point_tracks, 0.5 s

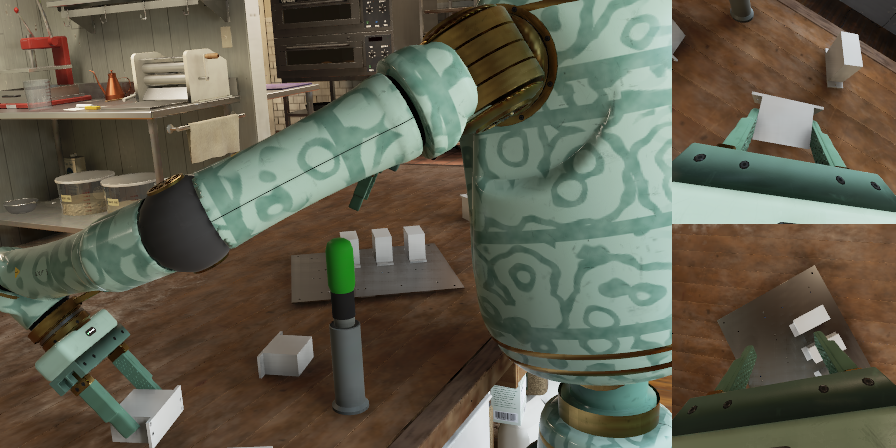R 47 -50 1475, -35 88 32, 21 -26 94, 81. L -231 219 909, 67 74 6, -19 26 -95, 66. Base. Camera 476, -7 -97 -25
0: (382.6, 139.6, 1.437)
1: (354.3, 202.9, 1.428)
2: (363.8, 190.9, 1.523)
10: (69.1, 334.2, 0.901)
11: (123.2, 426.5, 0.868)
12: (154.7, 391.3, 0.949)
base: (0.000, 0.000, 0.000)

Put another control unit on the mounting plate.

0: (390.5, 137.7, 1.436)
1: (364.4, 202.0, 1.426)
2: (373.3, 190.0, 1.521)
10: (68.7, 302.9, 0.895)
11: (122.4, 395.5, 0.870)
12: (149.0, 366.5, 0.942)
